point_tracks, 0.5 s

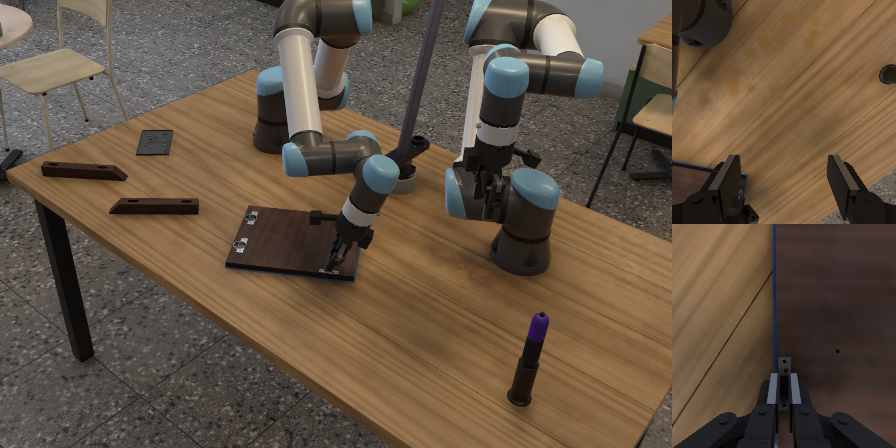R -9 88 1680, -38 71 59, 14 -58 80, 7. L 300 -46 1458, -3 81 59, 9 59 -80, 68. Camera 1866, 4 -81 -59
0: (351.3, 223.9, 1.610)
1: (330.2, 264.0, 1.670)
2: (331.9, 256.9, 1.691)
10: (492.4, 149.2, 1.387)
11: (488.5, 213.1, 1.423)
12: (477.4, 188.6, 1.494)

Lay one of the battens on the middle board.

0: (351.3, 224.5, 1.611)
1: (329.8, 266.4, 1.666)
2: (332.3, 255.8, 1.698)
10: (492.4, 149.3, 1.387)
11: (488.5, 213.1, 1.423)
12: (477.4, 188.6, 1.493)
